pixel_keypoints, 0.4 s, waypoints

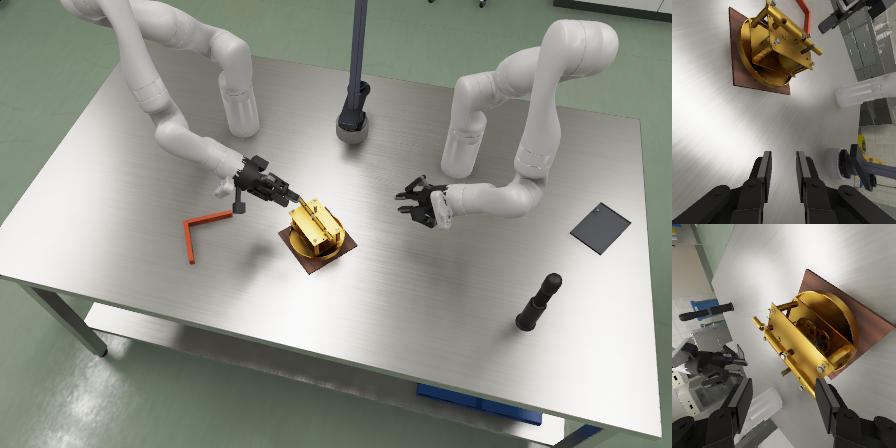R -123 -63 1348, 80 46 39, -49 12 86, 60. L 174 -53 1359, -68 1 74, -30 -92 -26, 24. Camera 1235, -1 -56 -83

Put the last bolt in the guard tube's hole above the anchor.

R408425500 L639455503597457507607474511
